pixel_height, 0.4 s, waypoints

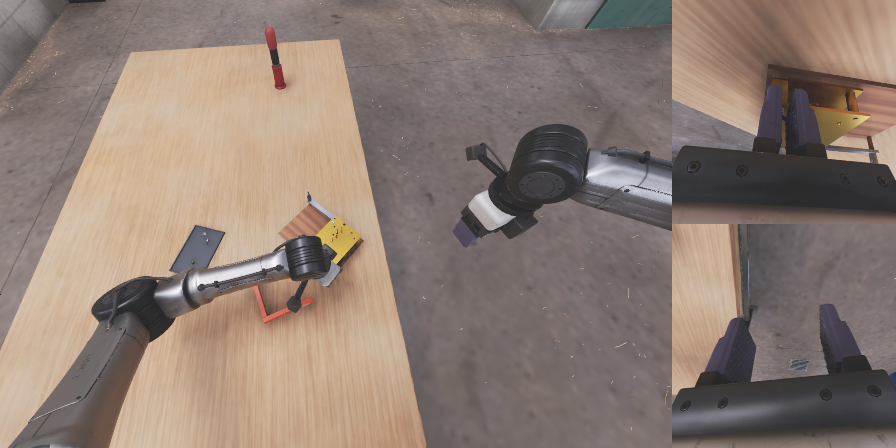R 260 427 218, 0 100 0, 90 0 43, 60. L -27 647 215, 17 96 21, -76 0 65, 8. Base. Head 2 62. Camera 703, 0 88 47, 100 0 0

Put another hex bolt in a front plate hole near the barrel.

R478227276500500500500 L324267056500500500515 B500500500 E499500
